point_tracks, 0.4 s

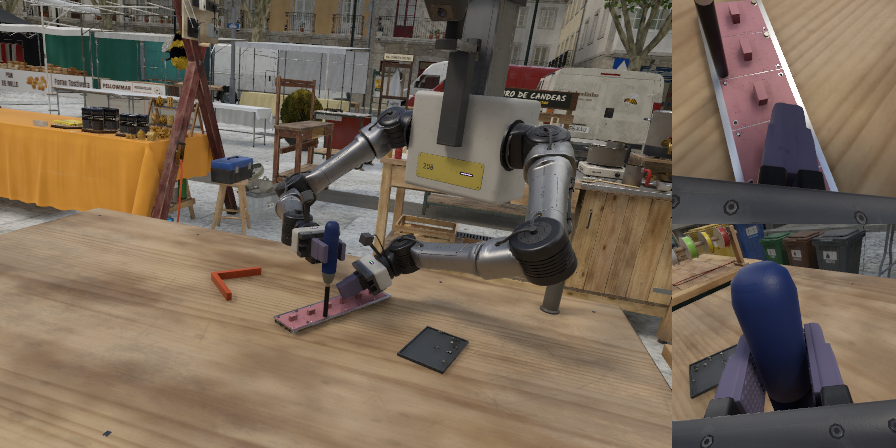R -8 58 994, 49 27 -83, -87 8 -49, 31. L 19 154 1108, -87 47 -16, -32 -29 90, 0. Base. Camera 501, 9 -96 -28
0: (305.7, 234.2, 1.093)
1: (341.6, 249.5, 1.007)
2: (320.3, 252.1, 0.982)
10: (386.6, 263.8, 1.127)
11: (341.5, 287.0, 1.117)
12: (344.4, 290.5, 1.099)
base: (0.000, 0.000, 0.000)

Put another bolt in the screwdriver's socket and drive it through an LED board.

0: (306.3, 232.0, 1.093)
1: (335.7, 247.9, 0.998)
2: (327.3, 248.8, 0.988)
10: (386.8, 265.3, 1.128)
11: (342.0, 288.9, 1.118)
12: (344.9, 292.4, 1.100)
